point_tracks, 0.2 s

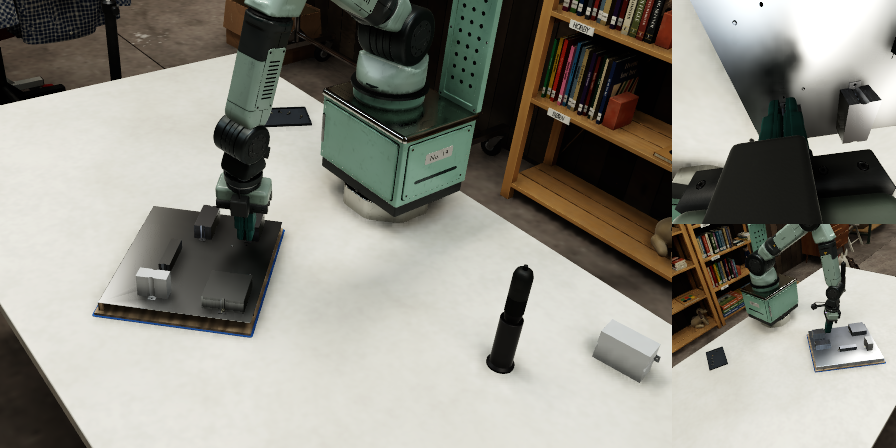R -173 14 1482, -5 72 69, -99 -12 6, 6. Camera 1687, 7 -82 -57
0: (242.7, 182.5, 1.399)
1: (251.6, 230.9, 1.481)
2: (238.1, 229.2, 1.483)

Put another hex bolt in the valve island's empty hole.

0: (242.7, 187.3, 1.406)
1: (252.6, 235.5, 1.488)
2: (237.0, 233.5, 1.490)
